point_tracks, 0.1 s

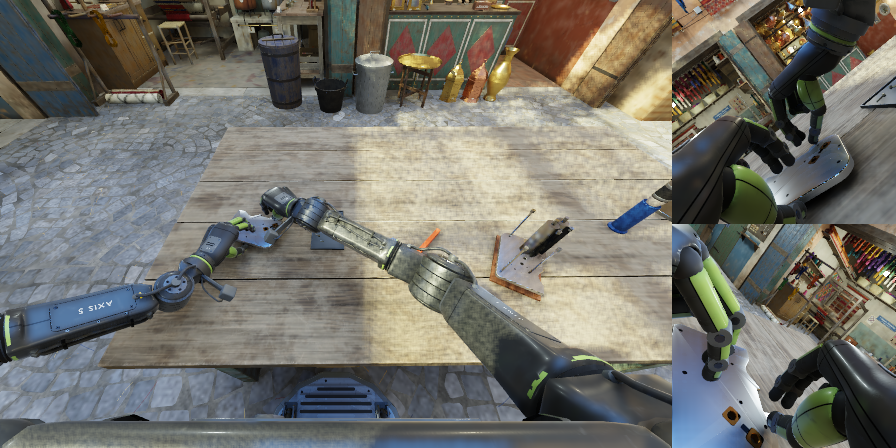R -193 -32 715, -34 31 89, -62 -78 4, 8, tips 15 35 124, 24 58 125, 6 59 125, -10 41 66, -21 39 59. L -247 39 658, 19 2 98, -23 97 2, 36, tips 15 -22 125, 23 -72 126, 6 -72 125, -10 -41 66, -21 -39 60. Base. Head 0 50. Camera 569, 0 -64 -77
0: (275.2, 195.8, 0.608)
1: (273.5, 215.9, 0.715)
2: (267.8, 208.7, 0.716)
3: (0.015, 0.035, 0.124)
4: (0.024, 0.058, 0.125)
5: (0.006, 0.059, 0.125)
6: (-0.010, 0.041, 0.066)
7: (-0.021, 0.039, 0.059)
10: (216.2, 239.2, 0.541)
11: (243.4, 247.0, 0.659)
12: (247.9, 227.5, 0.658)
13: (0.015, -0.022, 0.125)
14: (0.023, -0.072, 0.126)
15: (0.006, -0.072, 0.125)
16: (-0.010, -0.041, 0.066)
17: (-0.021, -0.039, 0.060)
base: (0.000, 0.000, 0.000)
head: (0.001, 0.872)

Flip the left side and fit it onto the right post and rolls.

0: (276.3, 198.2, 0.615)
1: (274.4, 217.8, 0.721)
2: (268.7, 210.6, 0.722)
4: (0.024, 0.058, 0.126)
5: (0.007, 0.058, 0.126)
6: (-0.010, 0.041, 0.065)
10: (218.4, 239.1, 0.546)
11: (244.9, 246.8, 0.665)
12: (249.4, 227.4, 0.663)
13: (0.015, -0.021, 0.125)
16: (-0.010, -0.040, 0.065)
17: (-0.021, -0.039, 0.059)
